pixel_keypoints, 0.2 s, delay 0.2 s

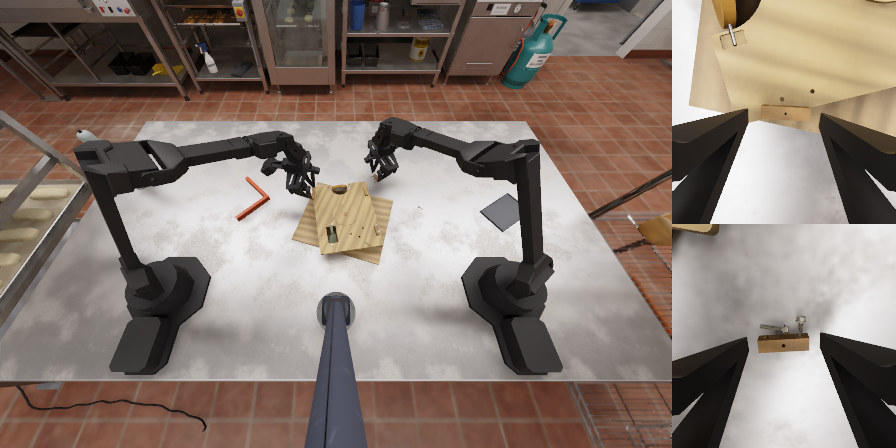R 153 -184 833, 0 50 87, -36 -81 47, 46. L -85 -111 745, 24 51 83, -14 86 -49, 46. Head 0 60. Camera 1412, 0 -50 -87

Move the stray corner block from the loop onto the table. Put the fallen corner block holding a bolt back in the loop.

R545391512544438508535417514 L461415519473466512477440518
